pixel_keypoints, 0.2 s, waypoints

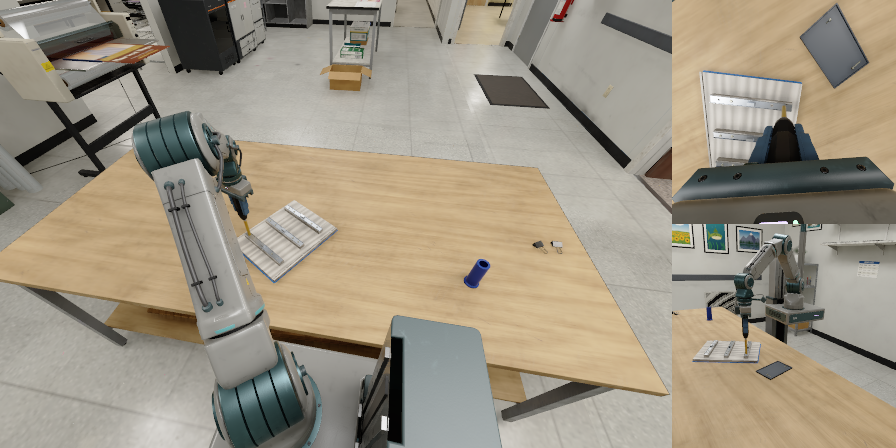R -316 -50 902, -1 69 72, -86 -37 34, 29. Base. Head -80 47. Camera 784, 0 -69 -73

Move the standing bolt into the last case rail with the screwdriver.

R395433500410479502401473499 B500500500
